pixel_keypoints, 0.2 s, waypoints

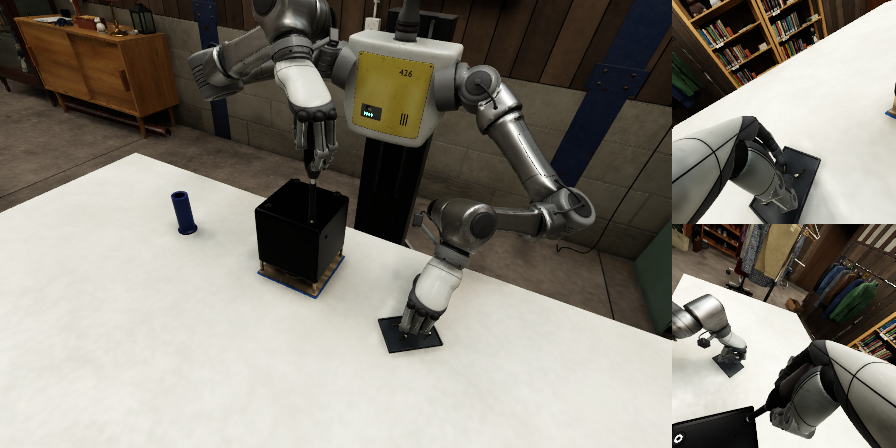R -37 -113 574, -7 78 62, 41 59 -69, 27, tips 15 27 134, 26 70 136, 7 70 135, -12 47 60. L 144 194 687, -20 73 65, 44 -53 72, 5, tips 17 -36 122, 19 -66 124, 7 -47 80, -11 -43 72. Base. Camera 599, 7 -78 -62

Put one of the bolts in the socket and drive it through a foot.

R480293503475396495481408513t500529490i498486496m500487495r500500500 L592587500570637497568647503t500500501i499501500m500500500r500500499 B500500500
